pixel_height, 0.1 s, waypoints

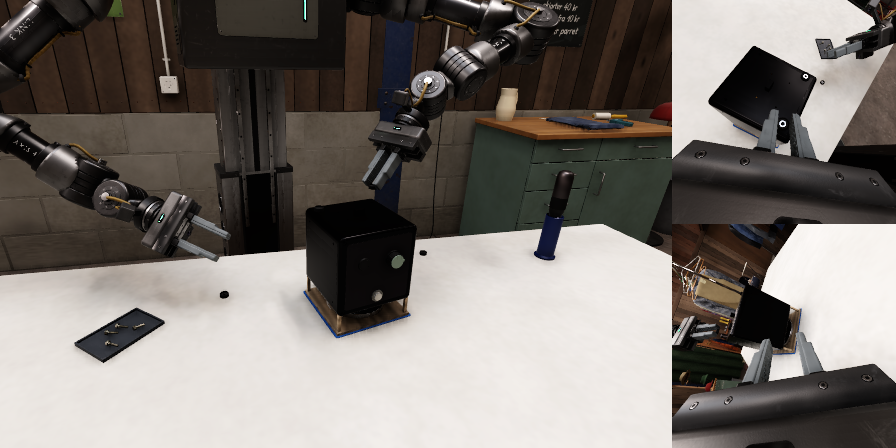R -209 318 625, 91 28 -29, -40 72 -57, 34. L 77 215 709, -52 71 -48, -67 0 74, 17. Base. Camera 447, 1 40 92, 100 -2 0

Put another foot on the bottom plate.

R217255097468481540500 L373179233500500500483 B500500501
